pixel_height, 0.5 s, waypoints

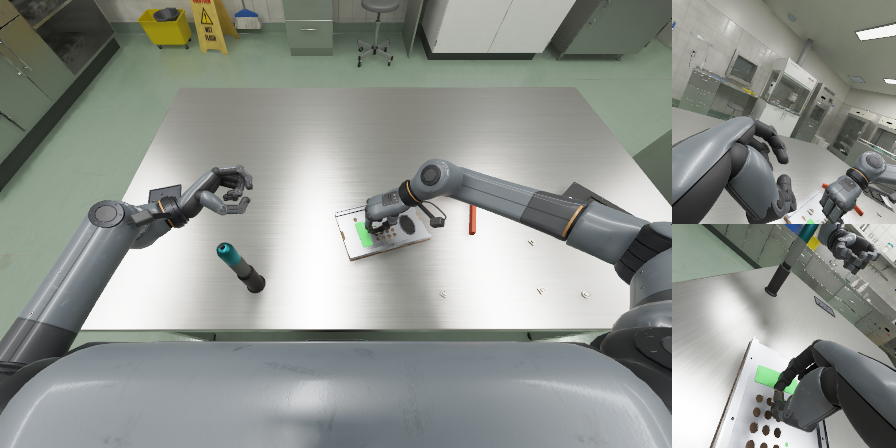R 114 610 341, 0 100 0, -100 0 2, 2, tips 16 33 124, 25 59 125, 6 44 67, -13 42 59. L -179 433 323, 94 34 0, -9 24 -97, 4, tips 17 -31 108, 25 -61 109, 6 -43 75, -13 -40 67. Base. Head 0 60. Camera 649, 0 87 50, 100 0 0

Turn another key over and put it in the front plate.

R376228034500494500498t501506499i500494498m500500500r500499500 L251194216499500500499t500500500i500500500m500500500r500500500 B500500500 E499500
